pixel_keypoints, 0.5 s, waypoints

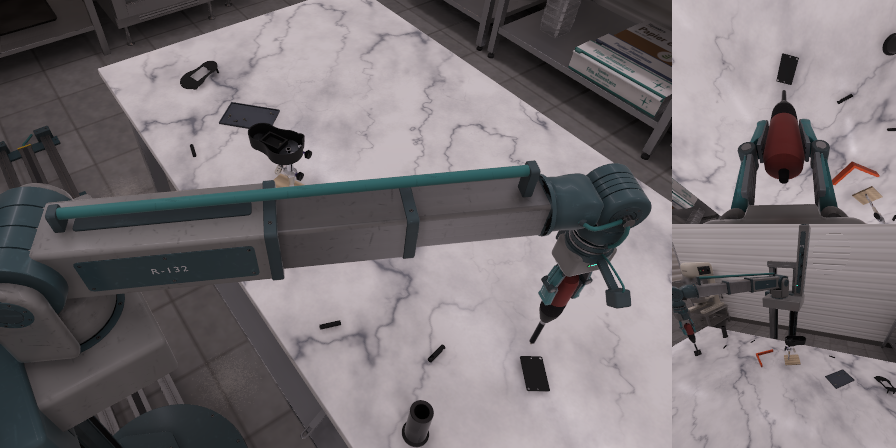R 373 112 903, 0 64 77, -97 19 -16, 37. Base. Camera 972, 0 -65 -76

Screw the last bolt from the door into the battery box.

R642404538633477532623483536 B500500500
